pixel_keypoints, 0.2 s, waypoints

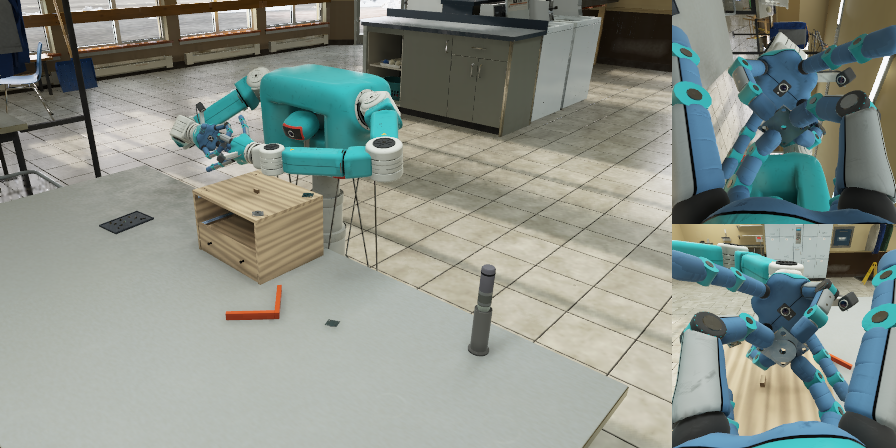R -312 -228 1634, 72 29 -63, -48 87 -15, 24, tips 0 -20 110, 87 0 116, 0 18 111, -86 0 116. L -316 -230 1636, -72 -29 63, -50 -42 -76, 15, tips 0 15 110, 88 0 116, 0 -13 110, -87 0 116. Base. Camera 1588, 0 -90 -43

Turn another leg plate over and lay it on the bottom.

R366366500393372499387385500t500502499i500500500m500495498r503500502 L414391500385374502391382498t500499500i503500498m500502498r500500500 B500500500
